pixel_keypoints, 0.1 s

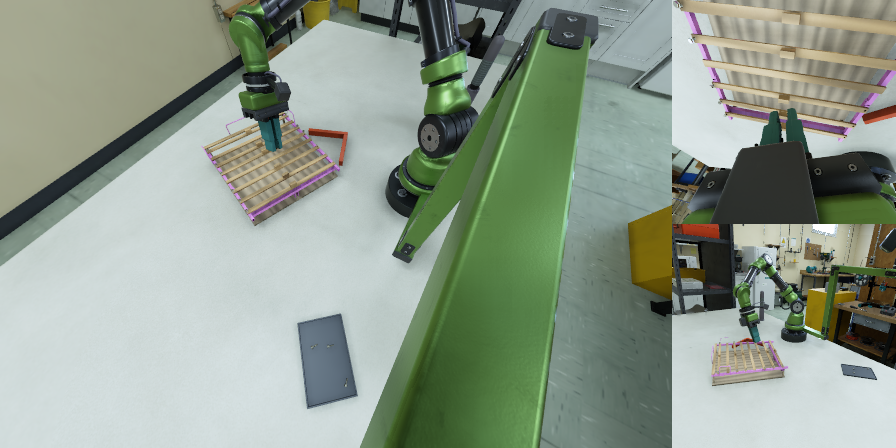R -159 -203 571, 2 73 68, 61 -55 58, 11. Camera 528, 0 -47 -88

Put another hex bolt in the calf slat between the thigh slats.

R419313463429397469436389474
